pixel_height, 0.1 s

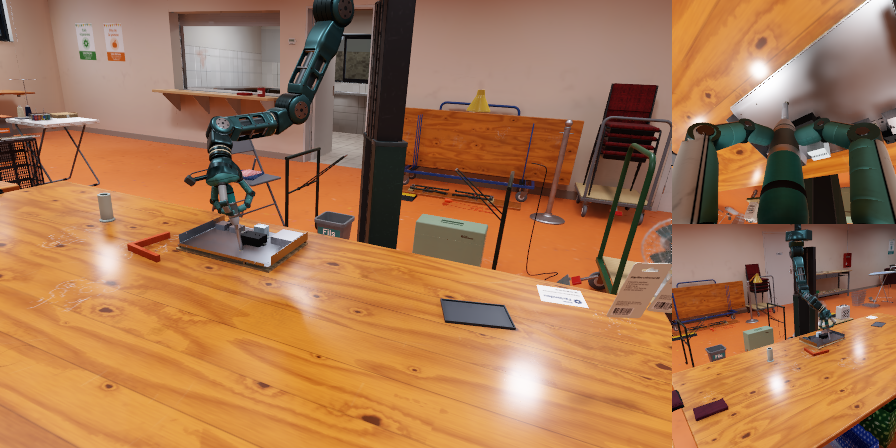R -264 379 1100, 24 96 -11, 1 11 99, 24, tips 0 -21 135, 18 11 134, -16 9 134. Base. Camera 494, 2 34 94, 100 -5 0

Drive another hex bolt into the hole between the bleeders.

R233214115493473503485t501512492i482488485m510496493 B500500500
